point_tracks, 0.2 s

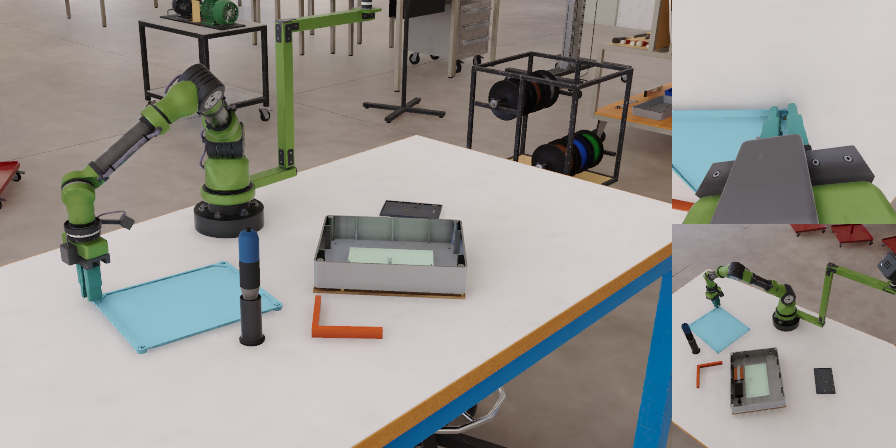R -487 135 1675, 0 92 40, -71 -28 65, 13. Camera 803, 0 -92 -39
0: (83.3, 236.1, 1.627)
1: (94.8, 293.7, 1.664)
2: (86.1, 288.1, 1.685)

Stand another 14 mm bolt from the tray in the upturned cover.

0: (83.0, 233.7, 1.625)
1: (94.5, 291.5, 1.662)
2: (85.8, 285.9, 1.683)
